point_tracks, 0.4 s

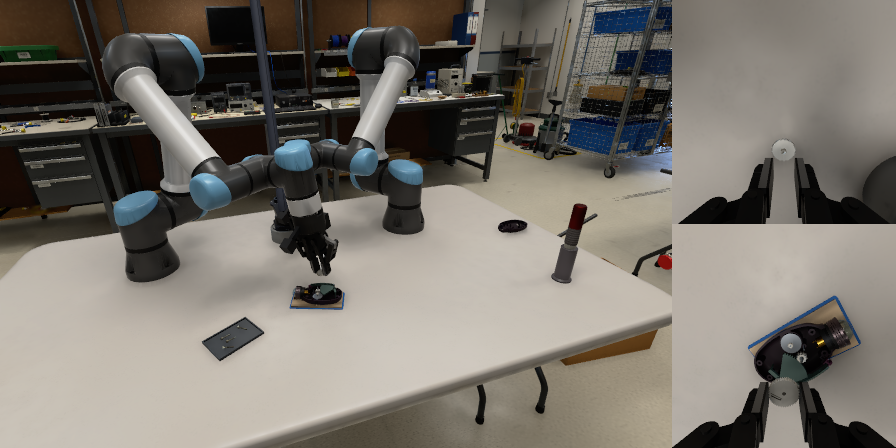R -39 100 902, 19 89 41, -79 -11 60, 26. L -97 43 1132, 4 91 42, -79 -22 57, 18. Camera 581, -4 -90 -43
0: (308.2, 220.2, 0.853)
1: (326.3, 265.2, 0.888)
2: (312.1, 262.0, 0.916)
10: (300.5, 200.9, 1.082)
11: (299.2, 235.6, 1.143)
12: (308.4, 238.5, 1.122)

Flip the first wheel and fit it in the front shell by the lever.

0: (312.4, 226.1, 0.863)
1: (322.2, 270.9, 0.905)
2: (310.1, 267.6, 0.922)
10: (300.7, 201.4, 1.082)
11: (299.3, 236.0, 1.143)
12: (308.4, 239.0, 1.122)
